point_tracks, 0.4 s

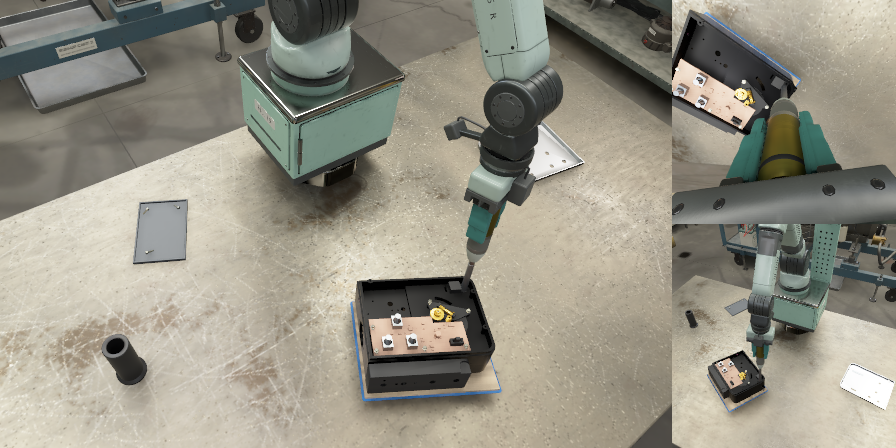R 228 2 777, -1 70 71, 64 -54 54, 33. Camera 829, 8 -60 -80
0: (501.3, 163.7, 0.692)
1: (473.9, 234.1, 0.763)
2: (490.4, 215.4, 0.792)

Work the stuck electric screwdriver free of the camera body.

0: (502.7, 159.6, 0.691)
1: (475.7, 230.6, 0.760)
2: (488.9, 216.2, 0.785)
